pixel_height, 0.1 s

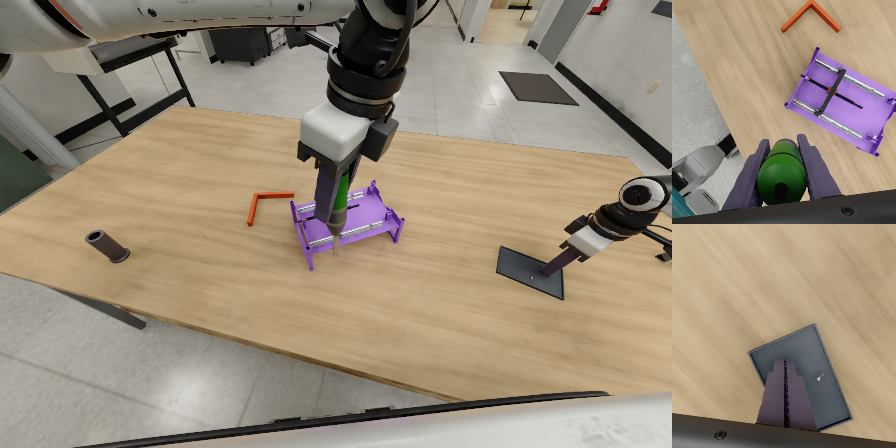R 538 526 292, 0 100 0, -88 0 -47, 2. L -8 258 259, -18 98 10, 53 1 85, 36. Base. Head -5 50. Camera 544, 0 76 65, 100 0 0

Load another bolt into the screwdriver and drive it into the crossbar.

R549265039500496505498 L330203287500500500464 B500500500
